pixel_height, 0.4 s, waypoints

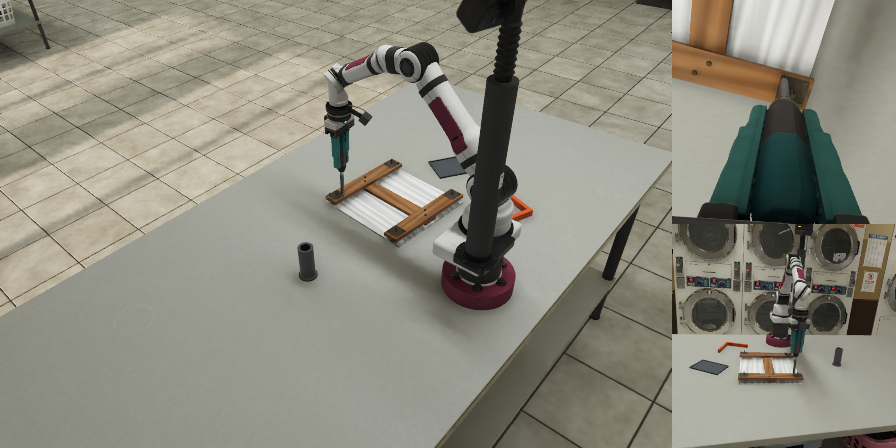R -26 830 1318, -1 100 0, -61 0 -79, 27. Camera 975, -3 62 78, 100 5 0

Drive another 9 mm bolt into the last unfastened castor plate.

R340162140500500500473
